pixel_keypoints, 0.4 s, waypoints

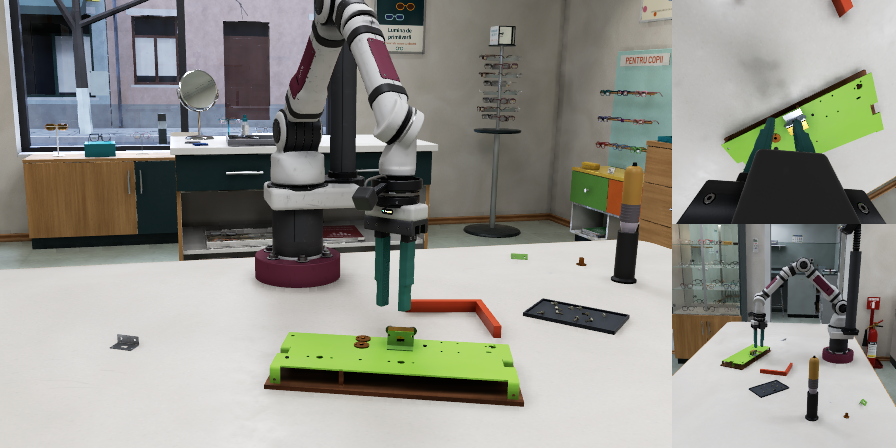R 81 106 971, -1 99 17, 76 12 -64, 26. Camera 385, 1 -98 -20

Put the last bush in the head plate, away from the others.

R643460576628573578662581563
